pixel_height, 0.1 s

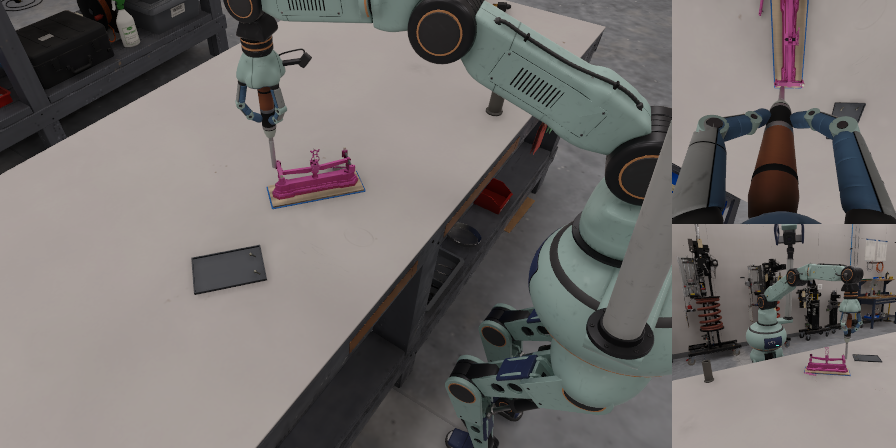R -149 615 895, 1 100 0, -26 1 -97, 22, tips 0 -25 144, 15 7 142, -15 7 142. Base. Camera 836, 0 73 69, 100 1 0

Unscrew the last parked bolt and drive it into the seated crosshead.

R266115222500500500485t499529484i482485487m520481483 B500500500
